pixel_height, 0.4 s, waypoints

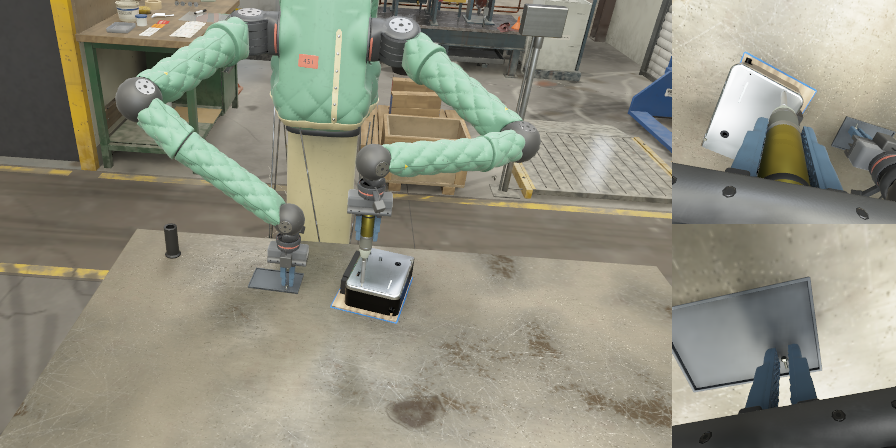R -85 1020 1375, 0 100 0, 99 0 -11, 11. L 124 796 1287, 0 100 0, -100 0 5, 33. Base. Camera 1041, 3 51 86, 100 -5 0

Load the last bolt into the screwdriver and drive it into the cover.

R286282015 L365236239500500500467 B500500499
